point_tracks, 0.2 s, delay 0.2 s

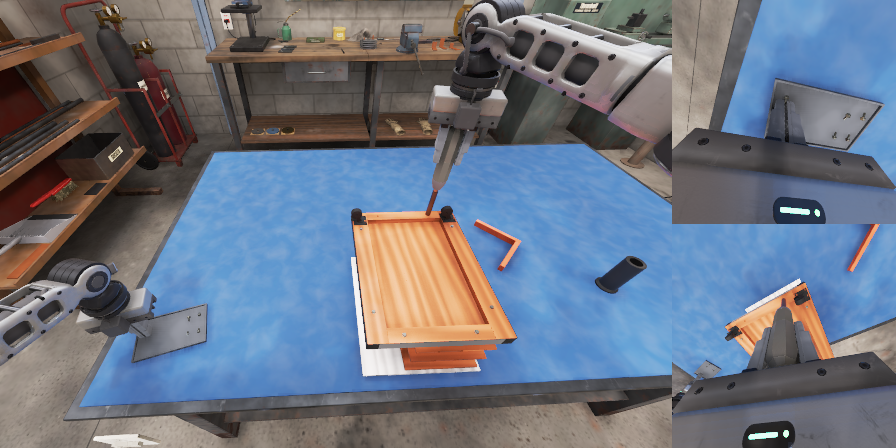R 220 -132 524, 0 70 71, 98 15 -15, 29. L -429 239 596, 0 70 71, 95 -21 21, 2. Base. Head 0 45. Camera 1365, 0 -71 -71
0: (468.6, 91.4, 0.438)
1: (433.9, 154.3, 0.527)
2: (459.7, 157.1, 0.520)
10: (111.1, 303.4, 0.510)
11: (148.5, 328.2, 0.598)
12: (137.7, 331.1, 0.593)
base: (0.000, 0.000, 0.000)
head: (-0.001, 0.785)

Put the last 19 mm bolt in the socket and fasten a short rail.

0: (466.8, 96.8, 0.445)
1: (440.1, 159.0, 0.532)
2: (450.5, 160.2, 0.529)
10: (105.6, 295.8, 0.493)
11: (147.0, 322.4, 0.580)
12: (135.4, 326.6, 0.575)
head: (-0.003, 0.785)
